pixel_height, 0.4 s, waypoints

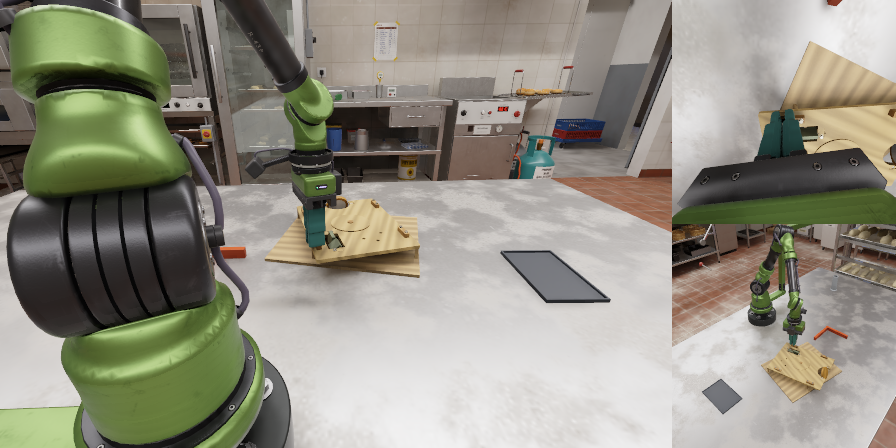R -40 255 487, 0 100 -1, -35 1 94, 6. Camera 314, -1 43 90, 100 1 0

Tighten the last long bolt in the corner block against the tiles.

R314236059501558499501
